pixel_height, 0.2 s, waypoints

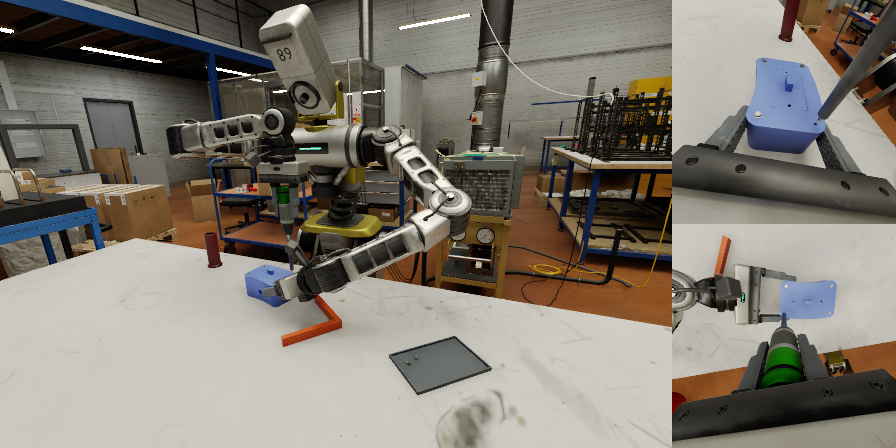R -128 179 740, 0 100 -1, -91 0 42, 35. L -152 366 720, -63 43 65, 72 0 69, 81. Base. Camera 406, -1 28 96, 100 5 0

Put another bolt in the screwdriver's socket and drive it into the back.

R286212224500500500490 L282286037500500500490 B500500500
